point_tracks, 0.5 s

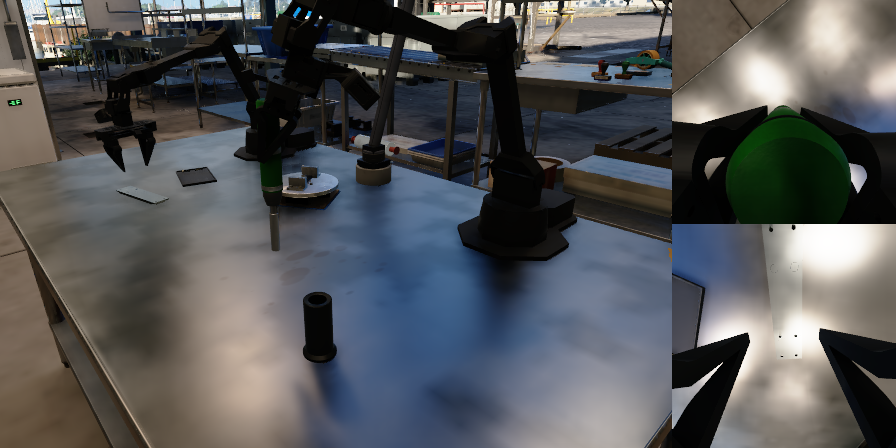R -532 -158 1280, 3 92 40, -61 33 -72, 64. L -92 -97 655, -34 86 37, 2 -39 92, 30. Camera 438, -3 -92 -40
0: (124.0, 117.5, 1.232)
1: (147.2, 159.4, 1.310)
2: (118.4, 167.1, 1.250)
10: (294.3, 63.3, 0.611)
11: (269.5, 146.4, 0.678)
12: (264.0, 155.8, 0.632)

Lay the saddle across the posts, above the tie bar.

10: (338.0, 71.2, 0.546)
11: (303.6, 165.5, 0.602)
12: (307.1, 174.7, 0.566)
